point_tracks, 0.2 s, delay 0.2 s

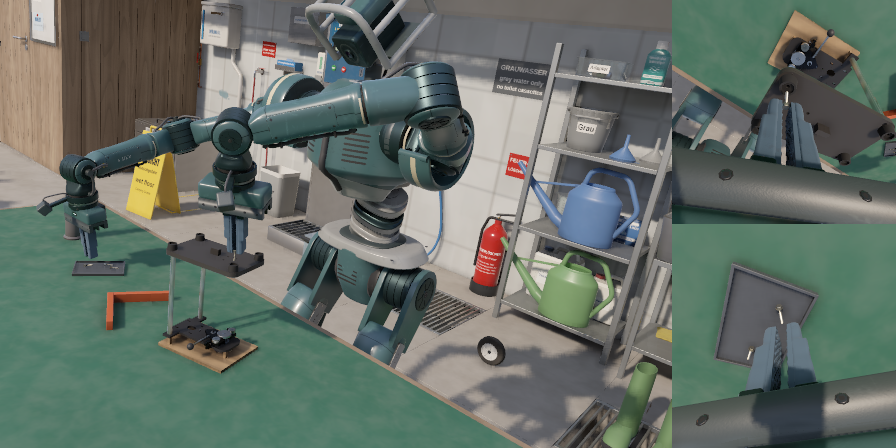R -591 67 1370, -4 92 40, -78 -28 56, 8. L -171 36 977, -7 85 52, -97 -19 17, 6. Base. Camera 1348, 13 -95 -30
0: (82.8, 204.7, 1.321)
1: (92.8, 252.6, 1.362)
2: (86.7, 249.1, 1.377)
10: (234.2, 181.9, 0.914)
11: (228.4, 242.4, 0.979)
12: (242.6, 245.3, 0.974)
base: (0.000, 0.000, 0.000)

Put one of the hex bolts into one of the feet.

0: (83.2, 207.5, 1.324)
1: (93.0, 255.4, 1.363)
2: (86.7, 251.7, 1.380)
10: (234.2, 181.7, 0.914)
11: (230.1, 242.7, 0.978)
12: (241.0, 244.9, 0.975)
